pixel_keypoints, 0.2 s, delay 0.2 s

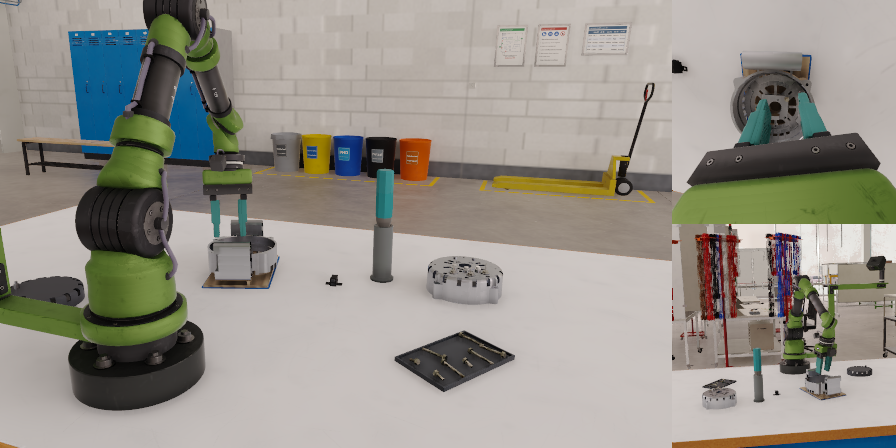R -214 14 1039, 3 100 6, -98 4 -20, 40. Camera 383, 1 -97 -26

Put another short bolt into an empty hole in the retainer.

R400395475417485468391487468
